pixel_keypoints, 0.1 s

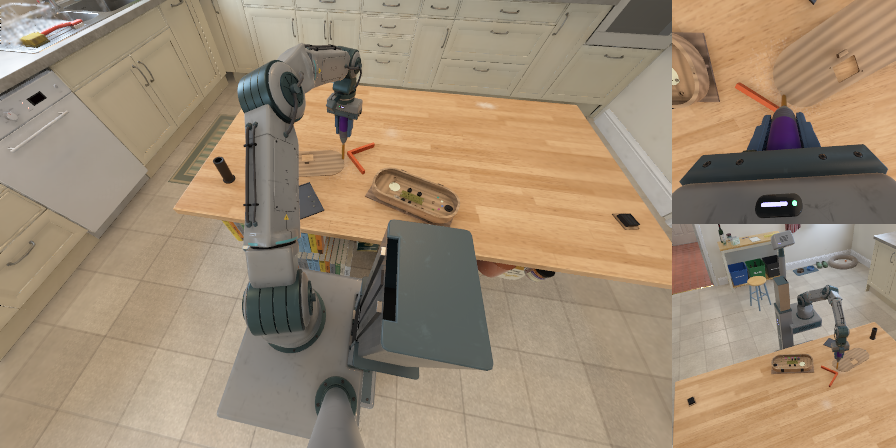R 29 -343 830, 0 53 85, -91 -34 22, 34. Base. Head -80 58. Camera 666, 0 -53 -85

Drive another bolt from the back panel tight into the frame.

R508310492513361495501356492 B500500500 E501500
